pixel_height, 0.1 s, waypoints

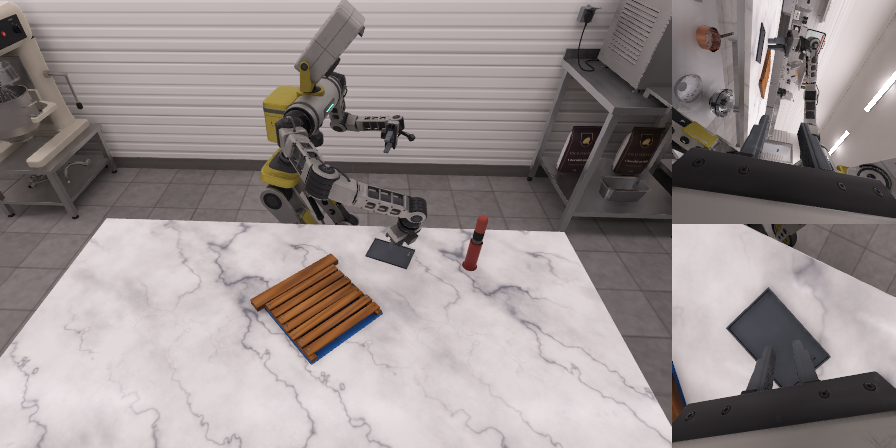R 190 941 981, -17 95 28, 82 -2 58, 26. L 200 847 1478, -32 -1 -95, 0 -100 1, 40. Base. Camera 987, -1 65 76, 100 1 0

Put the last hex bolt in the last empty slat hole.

R400243051521537510500 L386144140500500500500 B500500500
